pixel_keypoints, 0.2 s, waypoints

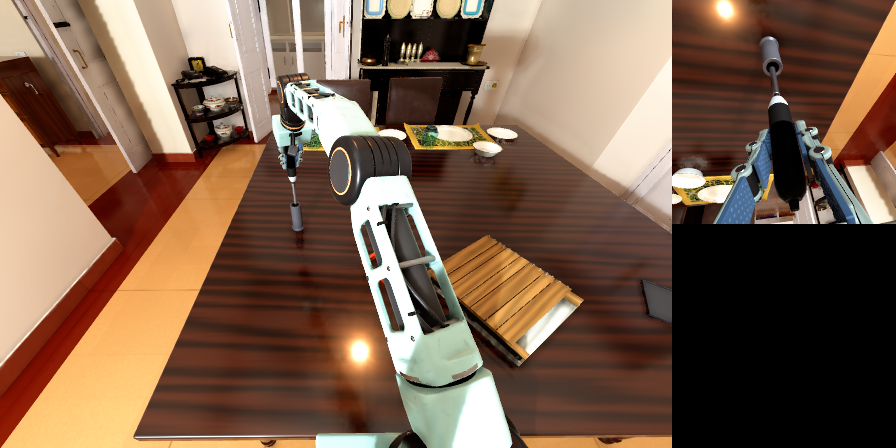R -147 -202 849, -19 36 91, -93 24 -29, 29. Base. Camera 688, 0 -75 -66

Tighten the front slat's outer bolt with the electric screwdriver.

R459361482460399479455399489 B500500500
